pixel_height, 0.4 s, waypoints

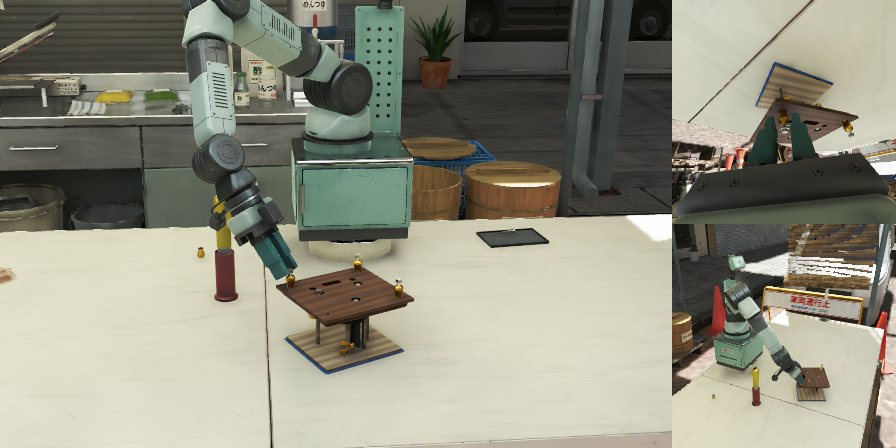R -89 568 1380, 52 83 -22, 41 -1 91, 22. Camera 707, 0 33 94, 100 -1 0

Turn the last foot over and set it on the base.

R280259155503505498500
